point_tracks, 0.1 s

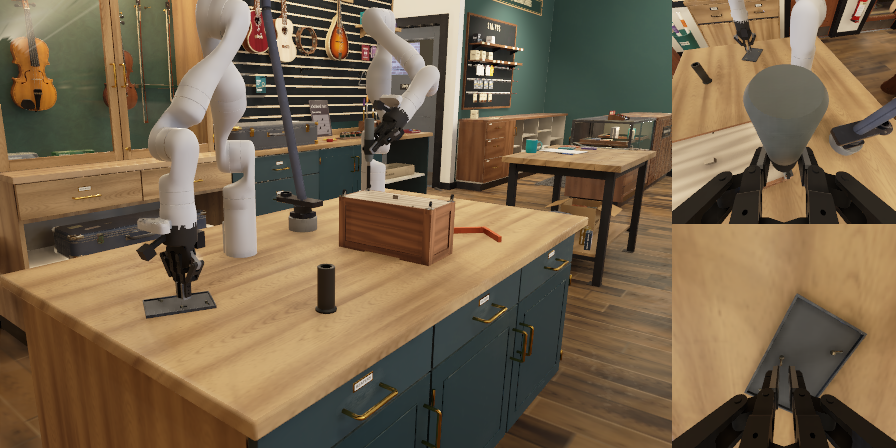R -334 138 1155, 0 97 23, -78 -15 60, 10. L 113 -246 1667, -62 74 -26, -58 -21 79, 30. Camera 464, 1 -97 -24
0: (178.6, 233.0, 1.126)
1: (186.6, 287.6, 1.145)
2: (178.2, 284.6, 1.164)
10: (393.5, 119.0, 1.698)
11: (366.0, 144.3, 1.686)
12: (376.0, 145.7, 1.647)

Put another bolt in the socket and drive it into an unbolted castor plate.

0: (180.8, 232.2, 1.127)
1: (188.8, 286.8, 1.146)
2: (180.3, 283.8, 1.164)
10: (393.6, 118.8, 1.698)
11: (369.0, 144.5, 1.674)
12: (373.0, 145.1, 1.659)
